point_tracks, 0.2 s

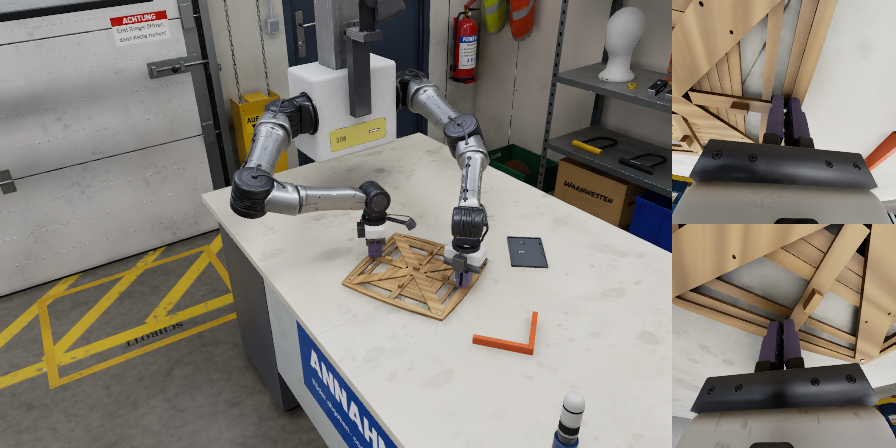R 111 78 1571, 6 86 51, 1 51 -86, 5. L 330 144 1432, 6 86 51, 82 24 -51, 6. Base. Camera 896, -6 -86 -51
0: (373.0, 213.7, 1.510)
1: (373.9, 248.0, 1.582)
2: (374.5, 252.9, 1.560)
10: (465.5, 239.7, 1.371)
11: (467.7, 280.4, 1.426)
12: (458.1, 277.4, 1.439)
base: (0.000, 0.000, 0.000)

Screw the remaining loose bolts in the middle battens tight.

0: (373.0, 213.8, 1.510)
1: (373.8, 248.0, 1.582)
2: (374.5, 253.1, 1.560)
10: (465.5, 239.7, 1.371)
11: (467.6, 280.4, 1.426)
12: (458.1, 277.4, 1.439)
